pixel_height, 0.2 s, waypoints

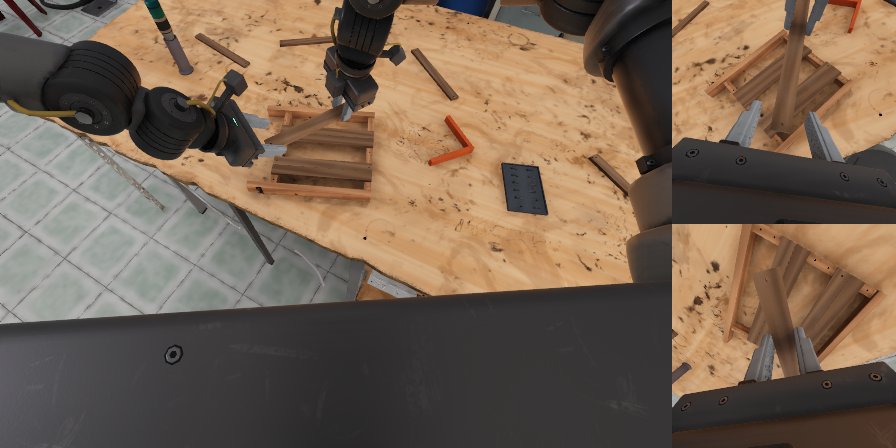R 12 456 500, -15 97 21, 53 26 -81, 26. L -129 439 405, 49 69 53, 53 25 -81, 55. Base. Camera 635, 0 90 44, 100 0 0

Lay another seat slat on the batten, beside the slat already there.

R340115159492521497489 L245141216487480500504 B500500501
